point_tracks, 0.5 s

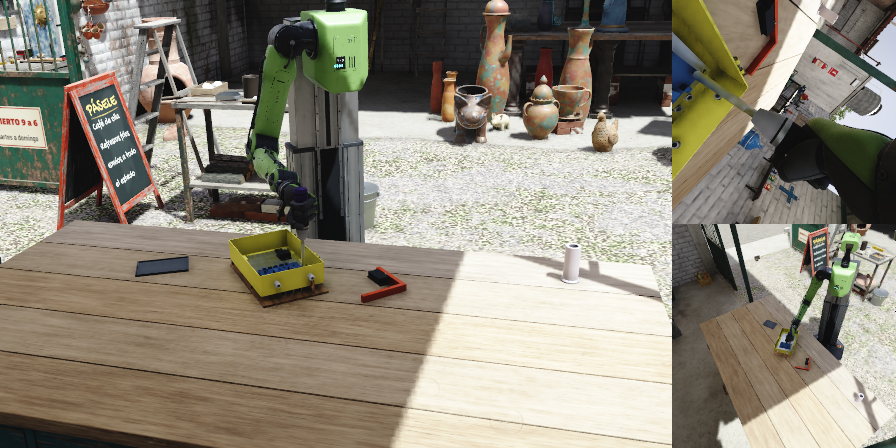R -112 -7 1739, -33 41 -85, 94 16 -30, 0, tips 36 66 102, 20 36 71, 5 34 70, -9 30 65. Base. Camera 1590, -3 -93 -37
0: (308.2, 201.7, 1.840)
1: (287.1, 219.5, 1.742)
2: (294.4, 220.7, 1.736)
3: (0.036, 0.066, 0.102)
4: (0.020, 0.036, 0.071)
5: (0.005, 0.034, 0.070)
6: (-0.009, 0.030, 0.065)
base: (0.000, 0.000, 0.000)

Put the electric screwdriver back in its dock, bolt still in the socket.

0: (308.2, 202.0, 1.841)
1: (287.0, 219.9, 1.742)
2: (294.3, 221.2, 1.736)
3: (0.034, 0.074, 0.097)
4: (0.021, 0.045, 0.053)
5: (0.006, 0.043, 0.057)
6: (-0.009, 0.042, 0.055)
